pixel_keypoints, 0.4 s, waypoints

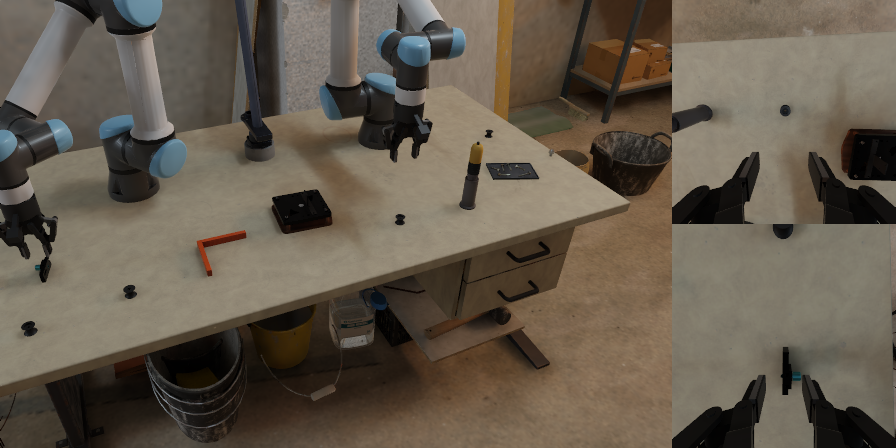R -719 59 1382, -1 81 58, -98 11 -17, 40. L 181 -189 1524, -1 80 60, -93 21 -29, 53. Camera 1715, 1 -81 -59

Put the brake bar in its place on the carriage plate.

R185473500212533500190537500 L568392539554451538575446535
